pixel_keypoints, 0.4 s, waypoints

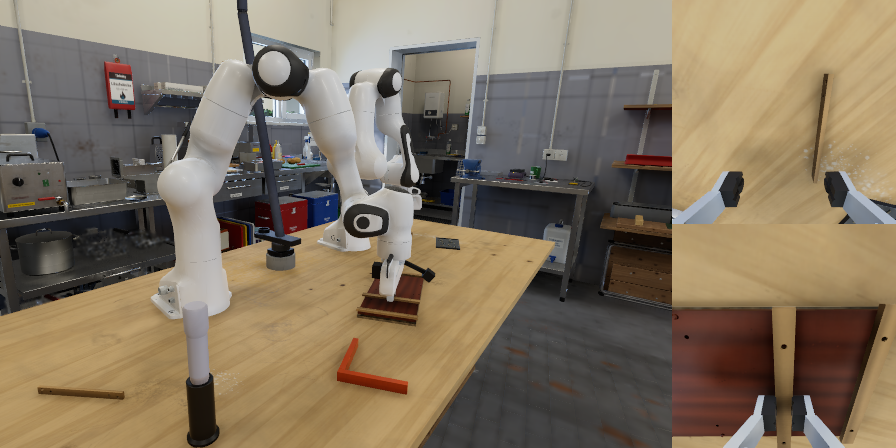R 147 188 1045, -2 97 23, -28 22 -94, 12. L 298 -36 1846, -2 97 24, 100 0 9, 68. Camera 464, 2 -97 -23

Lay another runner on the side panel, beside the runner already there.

R556543502555605497553610506 L563449500
